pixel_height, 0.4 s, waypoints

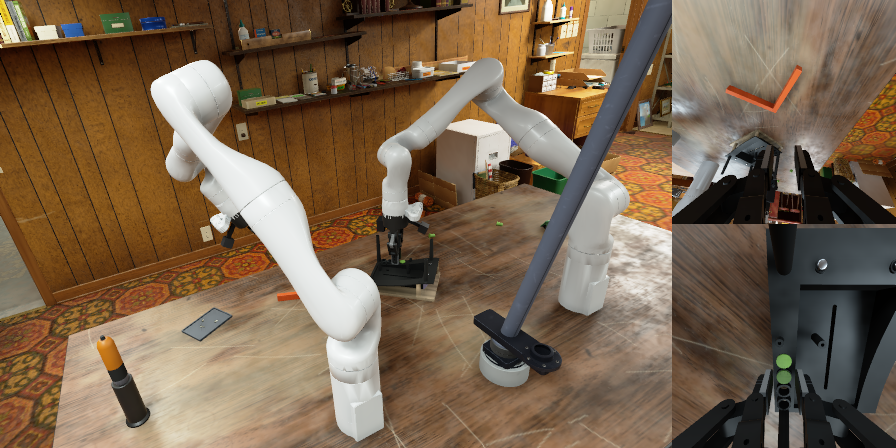R 125 643 1068, -1 100 1, -33 1 -94, 25. L -216 516 966, 49 86 17, -49 11 86, 23. Camera 708, -4 44 90, 100 9 0

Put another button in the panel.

R397238113499519500498 L273242191500500500500
